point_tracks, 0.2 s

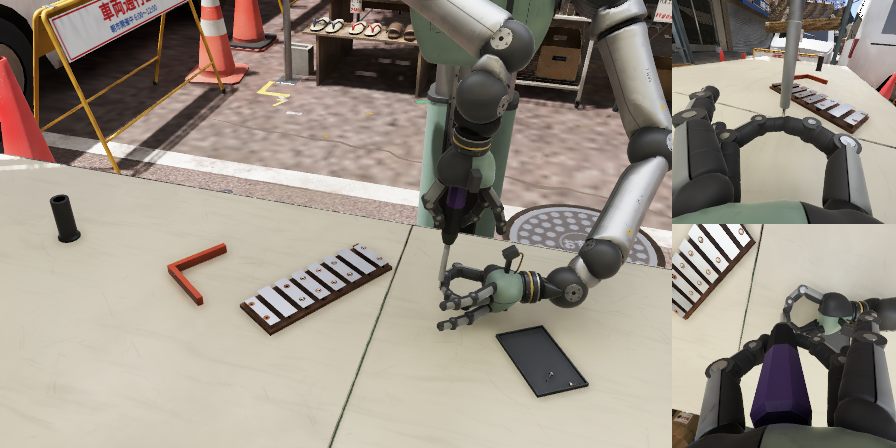R 200 -7 1069, -6 77 64, 99 -2 11, 21, tips 0 -21 144, 23 87 142, 0 17 145, -23 78 145. L 190 115 1151, -100 -1 -2, -1 -56 83, 0, tips 0 7 129, 23 -78 145, 0 -4 130, -23 -79 145. Base. Camera 808, 1 -83 -56
0: (466.1, 160.0, 0.992)
1: (441.0, 218.9, 1.067)
2: (464.4, 218.4, 1.071)
3: (0.000, -0.021, 0.144)
4: (0.023, 0.087, 0.142)
5: (0.000, 0.017, 0.145)
6: (-0.023, 0.078, 0.145)
10: (504.0, 286.1, 1.153)
11: (438.0, 282.3, 1.159)
12: (439.6, 289.3, 1.143)
13: (0.000, 0.007, 0.129)
14: (0.023, -0.078, 0.145)
15: (0.000, -0.004, 0.130)
16: (-0.023, -0.079, 0.145)
base: (0.000, 0.000, 0.000)

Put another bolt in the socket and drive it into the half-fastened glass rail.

0: (466.5, 157.9, 0.989)
1: (445.5, 217.0, 1.064)
2: (460.5, 216.7, 1.067)
3: (0.000, 0.002, 0.133)
4: (0.023, 0.089, 0.140)
5: (0.000, -0.016, 0.127)
10: (504.0, 286.0, 1.153)
11: (438.0, 282.2, 1.159)
12: (439.6, 289.3, 1.143)
13: (0.000, 0.004, 0.127)
15: (0.000, 0.001, 0.127)
